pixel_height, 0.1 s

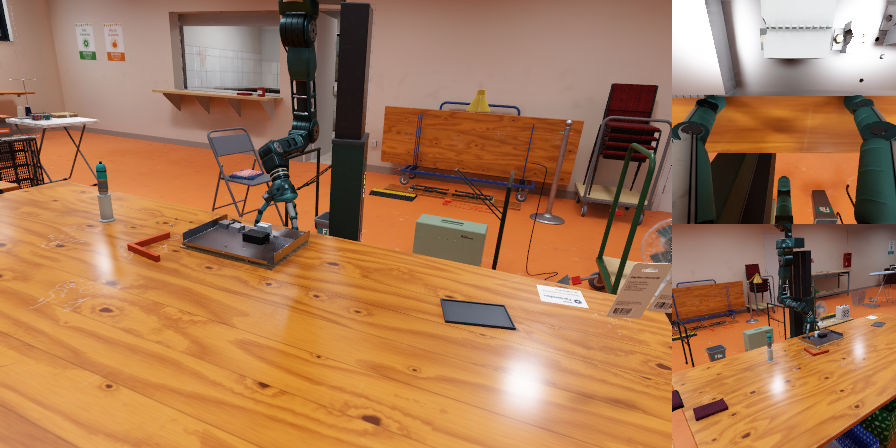R -155 478 1299, 1 100 1, -59 -1 81, 148, tips 0 -82 153, 72 42 153, -73 42 152. Base. Camera 494, 2 34 94, 100 -5 0

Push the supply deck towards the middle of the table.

R279226017498500501500t500496499i508505496m500500500 B500500500
